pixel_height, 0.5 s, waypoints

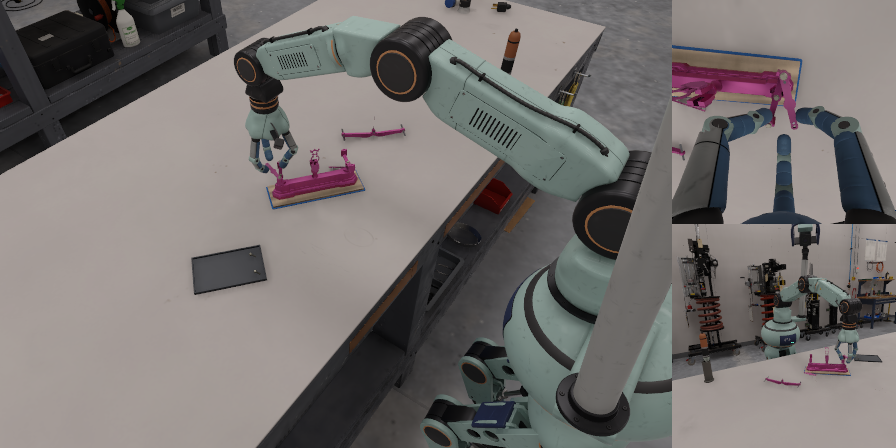R -152 750 910, 1 100 0, -99 1 15, 32, tips 0 -24 146, 21 12 147, -20 12 146. Base. Camera 836, 0 73 69, 100 1 0

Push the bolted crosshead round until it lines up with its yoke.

R271161086500500500499t500501499i499499500m499500500 B500500500
